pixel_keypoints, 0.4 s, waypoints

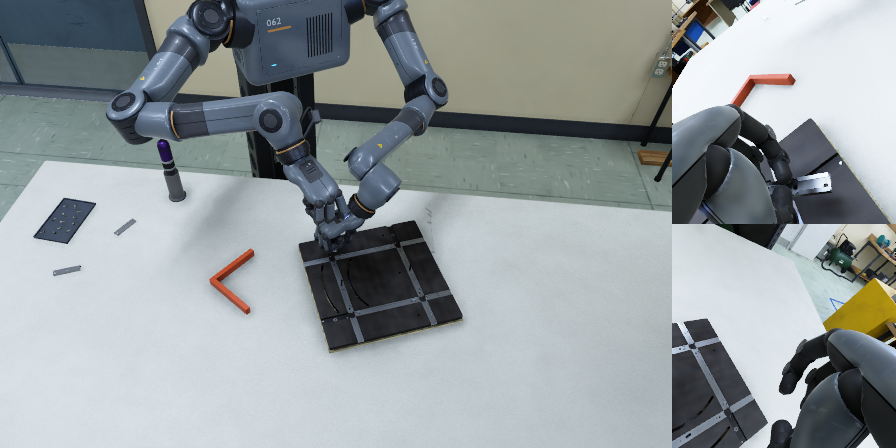R -25 -16 1132, 0 68 73, 68 54 -50, 12, tips 17 26 108, 26 66 109, 6 44 75, -13 40 66. L -4 53 1377, 1 69 73, 97 -18 16, 0, tips 17 -36 107, 24 -52 108, 6 -44 71, -13 -40 63. Base. Camera 1087, 0 -69 -73

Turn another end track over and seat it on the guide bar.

R485419500480479501493495498t500499500i500500500m500500500r500500500 L492476505496526506488530504t501498500i500501500m500500501r500500500 B500500500
